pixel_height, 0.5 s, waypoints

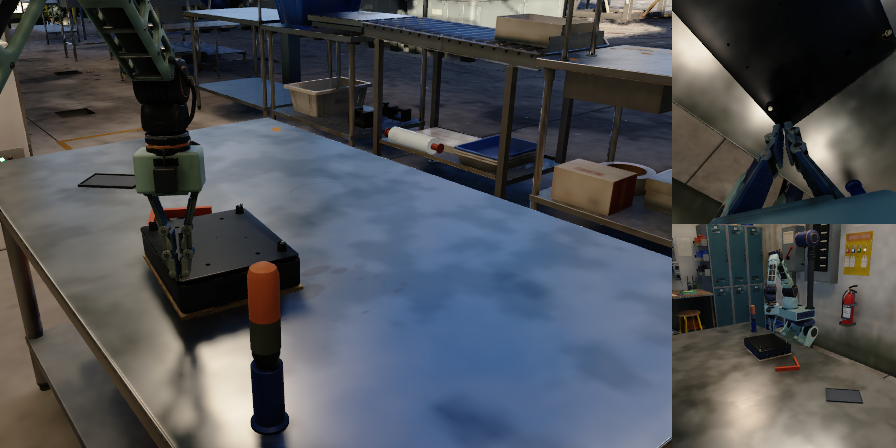R -249 440 902, 1 100 -8, 100 0 8, 4. Base. Camera 532, 0 38 92, 100 1 0

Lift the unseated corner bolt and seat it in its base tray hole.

R179262095500500500496 B500500500
